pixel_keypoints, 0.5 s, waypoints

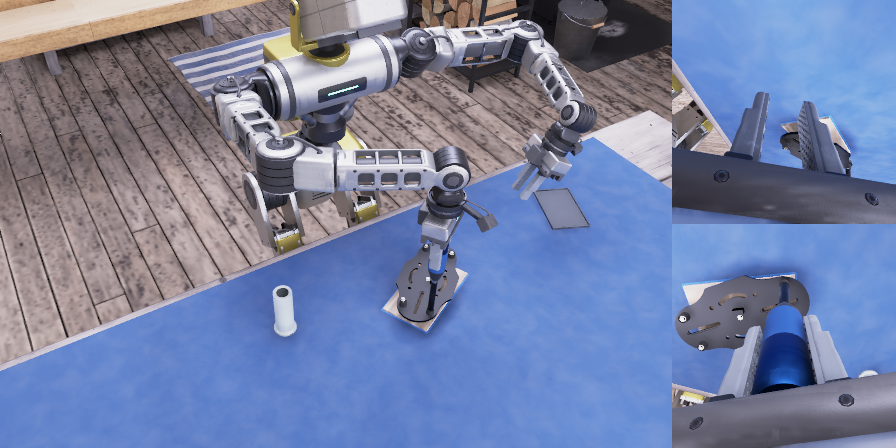R 197 61 1243, 1 74 67, -44 60 -66, 34. L 433 -80 1522, -45 74 50, 28 65 -71, 26. Base. Camera 1854, 0 -74 -68

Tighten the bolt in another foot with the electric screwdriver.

R607478502603543493599554511 L714387500 B500500500
